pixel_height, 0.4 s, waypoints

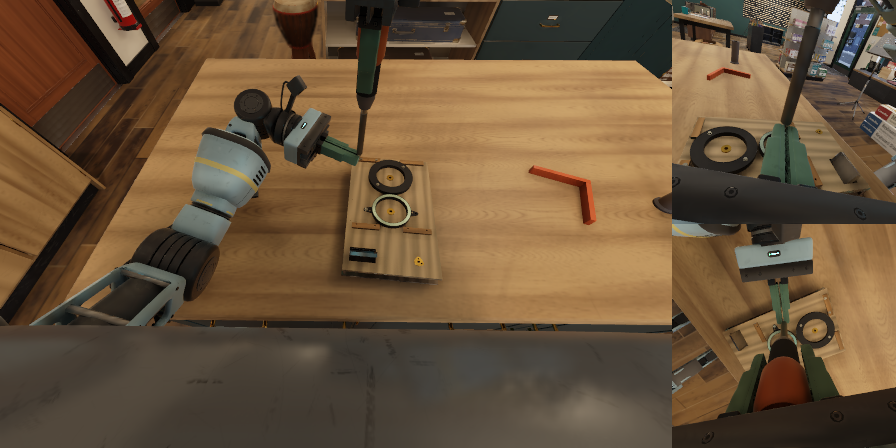R 45 172 344, -1 100 0, 27 0 96, 37. L 33 326 347, 91 17 -37, -38 0 -93, 2. Base. Camera 472, 0 86 51, 100 0 0

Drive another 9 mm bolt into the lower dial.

R367076295500500500464 L353157142500500499498 B500500500
